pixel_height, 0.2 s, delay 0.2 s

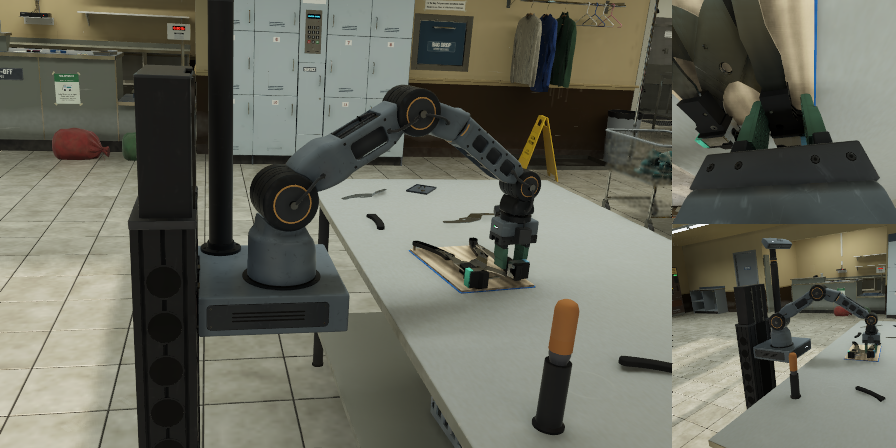R 435 518 1473, 1 100 0, 95 -1 31, 40. Base. Camera 567, 1 29 96, 100 -5 0

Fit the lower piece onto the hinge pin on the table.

R509261047498499500490 B500500500
